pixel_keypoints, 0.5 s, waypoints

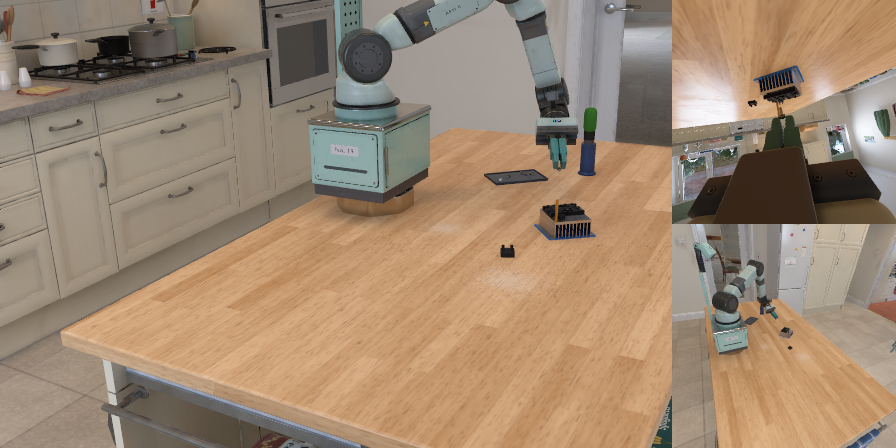R 527 -147 1869, -8 81 -59, 99 0 -14, 6. Camera 642, -4 -94 -34

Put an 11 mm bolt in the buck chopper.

R732398474732438458741438459
